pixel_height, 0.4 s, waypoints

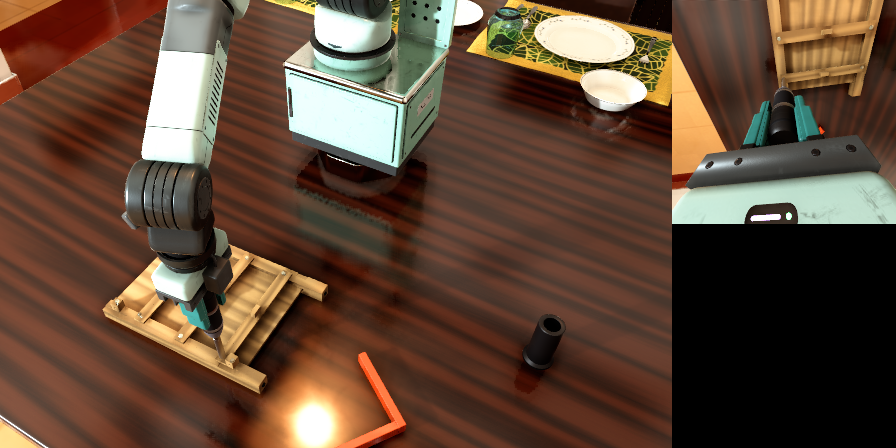R -174 641 475, 0 100 9, 40 -8 91, 31. Camera 813, 0 71 70, 100 0 0

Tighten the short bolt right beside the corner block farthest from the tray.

R207298172491500500469
